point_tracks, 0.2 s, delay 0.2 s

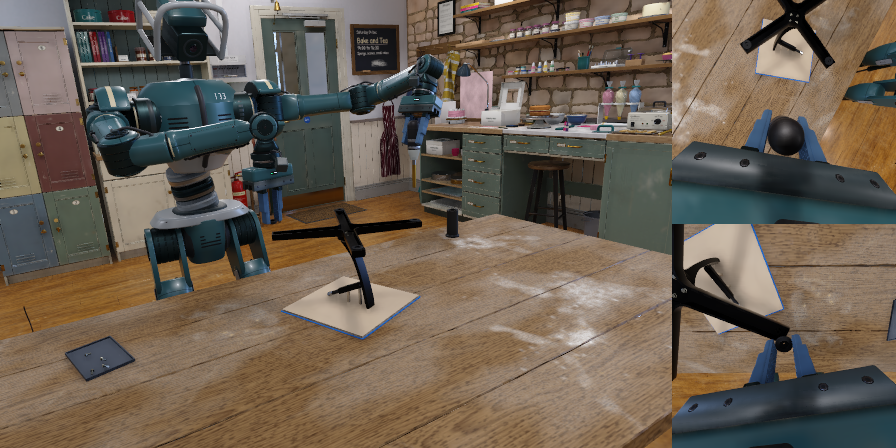R -149 -16 1087, 5 96 28, -73 23 -65, 23. L 210 -232 1283, -24 97 -6, -73 -14 67, 34. Base. Camera 515, -6 -96 -27
0: (266.3, 165.1, 1.053)
1: (278.6, 214.1, 1.101)
2: (263.5, 218.2, 1.073)
10: (421.3, 97.5, 1.290)
11: (403.1, 138.7, 1.301)
12: (419.6, 139.2, 1.265)
base: (0.000, 0.000, 0.000)

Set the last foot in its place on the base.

0: (271.7, 170.8, 1.059)
1: (281.9, 220.0, 1.101)
2: (271.6, 222.9, 1.082)
10: (421.3, 97.0, 1.289)
11: (408.1, 138.4, 1.289)
12: (414.2, 138.6, 1.276)
